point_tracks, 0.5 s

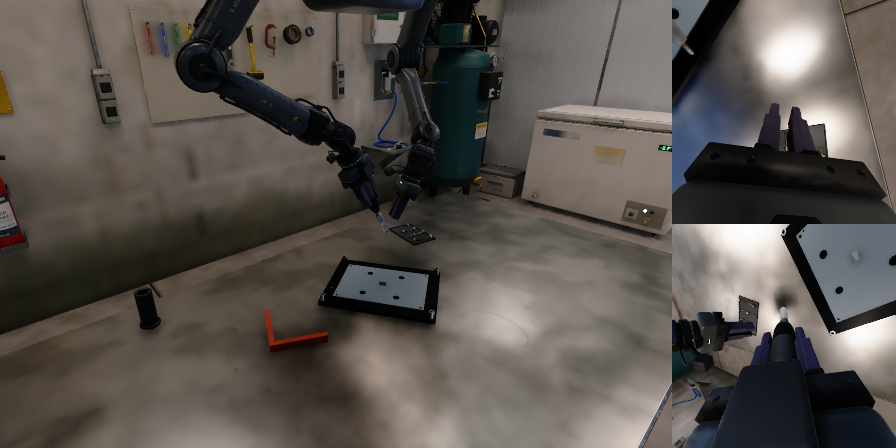R 97 -74 1120, 43 72 55, -54 69 -48, 32. L 197 -33 1315, -35 88 32, -17 -39 90, 16. Base. Camera 608, -1 -92 -40
0: (351.9, 163.4, 1.054)
1: (373.3, 191.2, 1.132)
2: (364.3, 203.2, 1.107)
10: (408.4, 180.2, 1.277)
11: (392.1, 211.1, 1.331)
12: (395.3, 215.0, 1.299)
base: (0.000, 0.000, 0.000)

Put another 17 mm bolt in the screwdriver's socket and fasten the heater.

0: (383.2, 172.6, 0.962)
1: (395.9, 209.5, 1.035)
2: (387.9, 218.0, 1.010)
10: (405.2, 177.8, 1.309)
11: (399.8, 208.3, 1.379)
12: (396.9, 212.2, 1.347)
